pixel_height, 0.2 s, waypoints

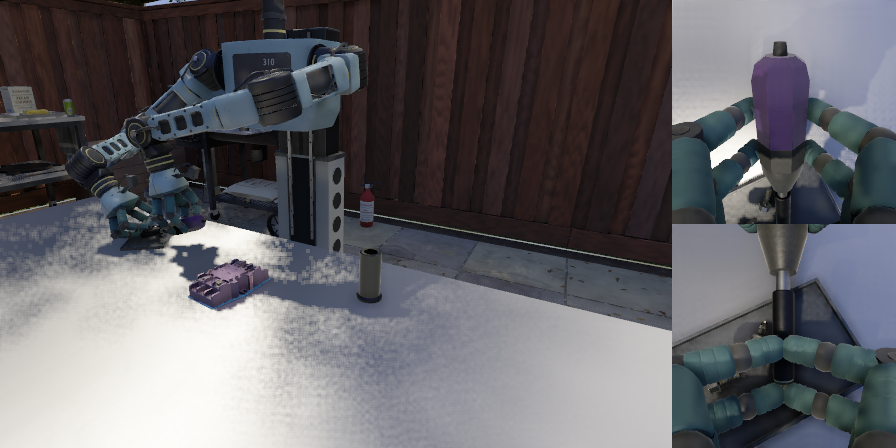R -458 363 903, 63 75 -20, -29 0 -96, 0, tips 19 -7 108, 19 6 108, -19 6 107, -19 -7 107. L -353 324 869, 26 96 -8, -31 0 -95, 27, tips 19 20 130, 19 -23 131, -19 -23 131, -19 20 130. Base. Camera 375, 0 34 94, 100 -1 0

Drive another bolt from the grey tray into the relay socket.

R147235010500500500500t500499500i500500499m500499500r500501500 L182224053500500500485t500475488i500540478m500539478r500463479 B500500500
